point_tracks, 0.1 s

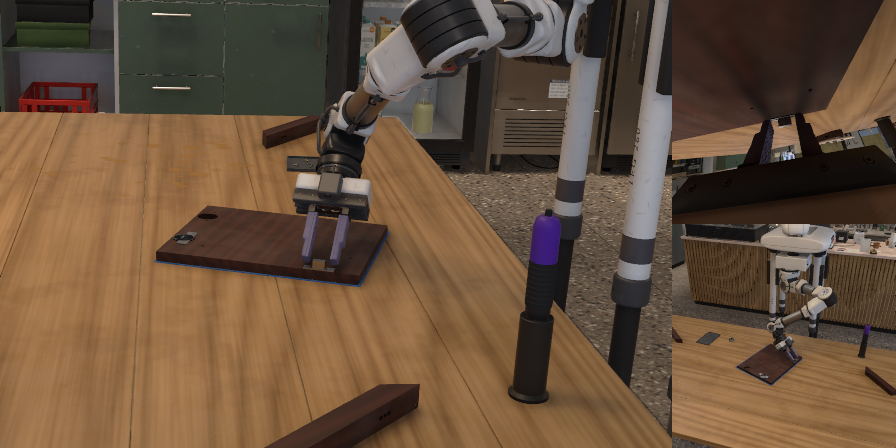R -22 44 1644, -18 88 -45, 98 11 -18, 32. Base. Camera 591, 5 -95 -31
0: (334.9, 182.4, 1.698)
1: (303.2, 250.7, 1.649)
2: (337.4, 254.7, 1.640)
base: (0.000, 0.000, 0.000)

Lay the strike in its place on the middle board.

0: (335.9, 165.6, 1.711)
1: (289.2, 231.2, 1.670)
2: (348.6, 238.8, 1.649)
